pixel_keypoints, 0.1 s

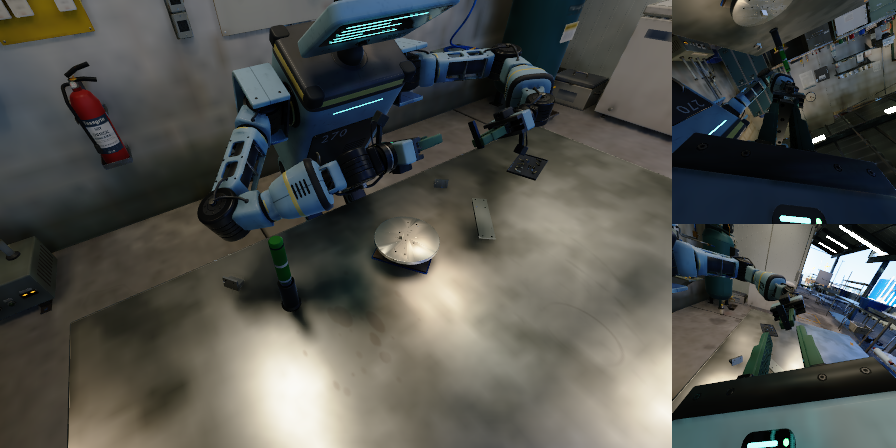R 219 -195 754, 85 -37 37, 44 12 -89, 35. L 374 -213 830, -84 47 -25, 32 7 -95, 16. Base. Camera 674, -5 -73 -68

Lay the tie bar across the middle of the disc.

R560393516592372513608367513 L668355492639374489633376470
